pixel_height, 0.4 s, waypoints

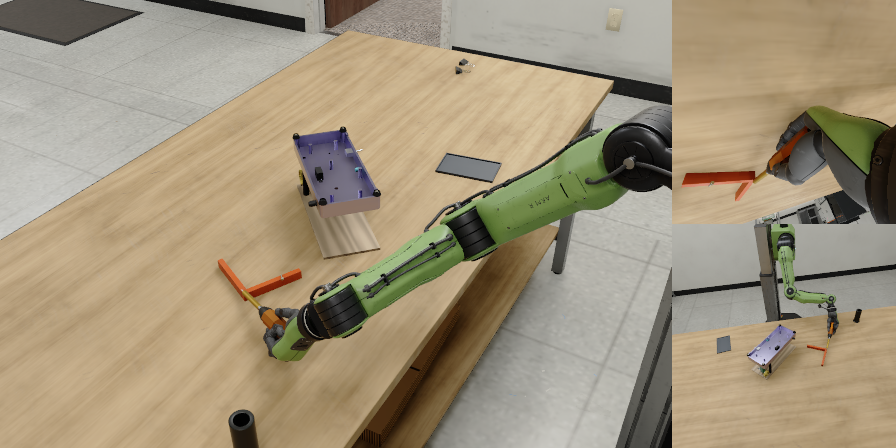R -141 891 942, -51 22 83, -31 86 -41, 20, tips 16 30 124, 23 63 125, 7 67 125, -10 43 56. Base. Camera 937, -2 58 81, 100 4 0

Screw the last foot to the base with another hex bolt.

R275321044500500501485t502528489i498488496m499481492 B500500500
